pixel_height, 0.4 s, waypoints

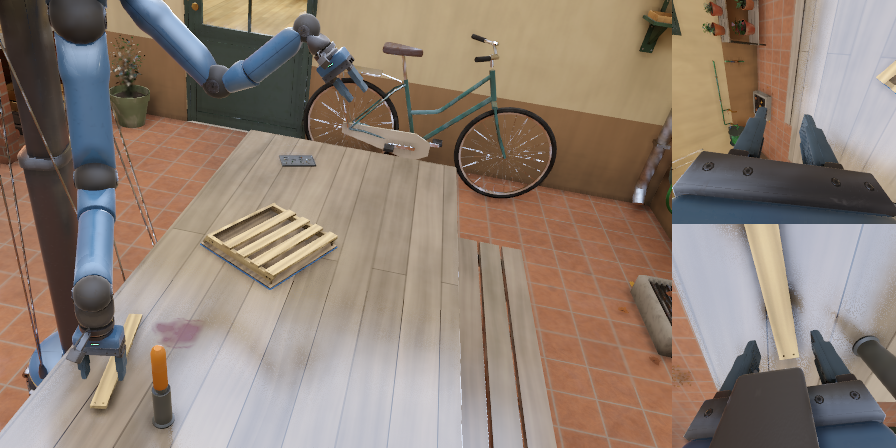R -410 1000 858, 0 100 -4, 100 0 4, 68. L 120 522 1534, 71 70 -12, -66 71 23, 44. Base. Camera 1065, 6 54 84, 99 -12 0

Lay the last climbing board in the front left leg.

R105381029500500500482 L355091544
